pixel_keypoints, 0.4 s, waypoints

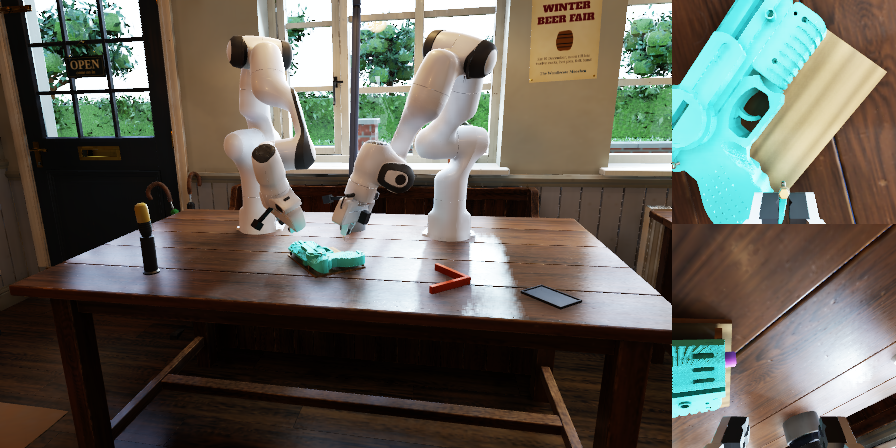R -160 3 1501, 16 73 66, -63 -44 64, 43. L 31 20 1421, -32 91 27, 45 -11 89, 6. Camera 474, -2 -97 -25

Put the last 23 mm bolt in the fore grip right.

R432462498451508497446492501 L500454522484501528481502534
